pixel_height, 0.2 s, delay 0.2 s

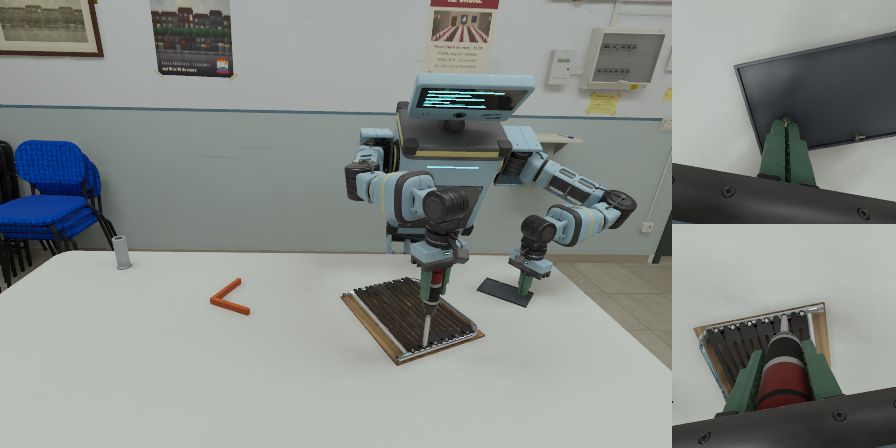R 230 469 749, 0 100 1, -90 0 -44, 37. L 595 638 1031, -1 100 1, -46 -1 89, 2. Base. Camera 654, 1 38 92, 100 -2 0

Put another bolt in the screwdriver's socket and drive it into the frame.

R433286193500503498490 L513286034495505517498 B500500500
